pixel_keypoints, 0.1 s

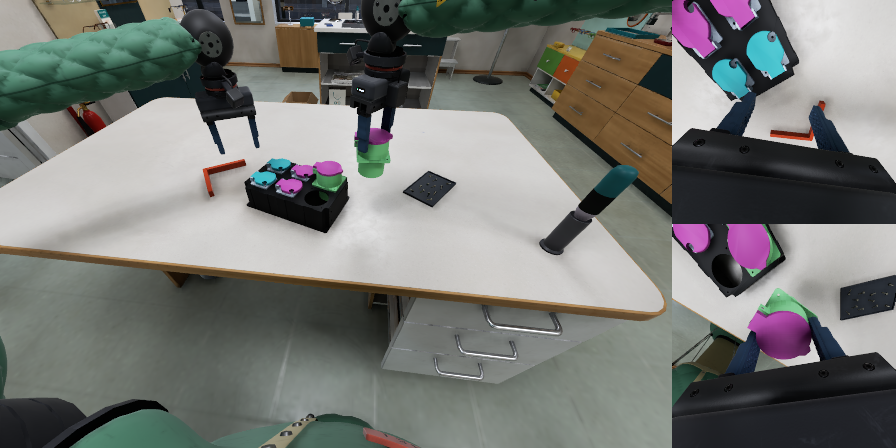R 80 -175 511, -1 69 72, 70 -51 50, 63. L -238 -193 604, 0 70 72, -93 27 -26, 72. Base. Camera 460, 0 -70 -72

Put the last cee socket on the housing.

R516264472499374486527359468 L387302499383386500422376500 B500500500
